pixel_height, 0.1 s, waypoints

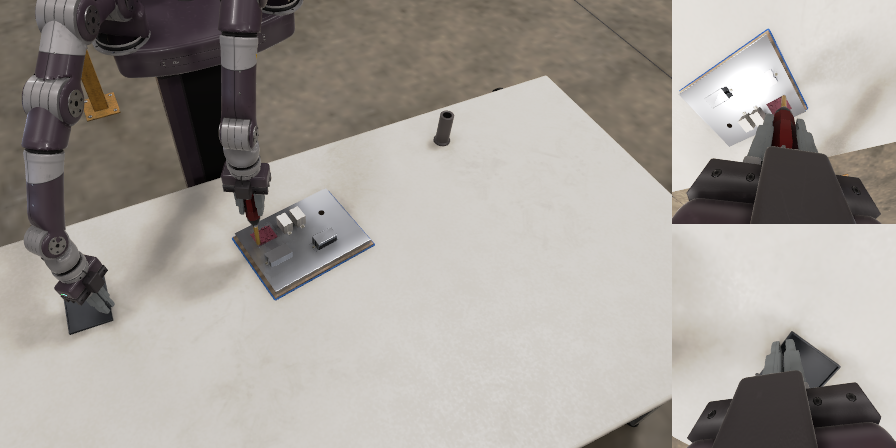R -500 1160 655, 24 97 -9, -37 0 -93, 7. L -173 1019 827, 2 100 -2, -100 2 9, 30. Base. Camera 1193, 1 79 61, 100 -2 0

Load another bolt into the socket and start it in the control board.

R103304034500500500501 L251206175500499501470 B500500500
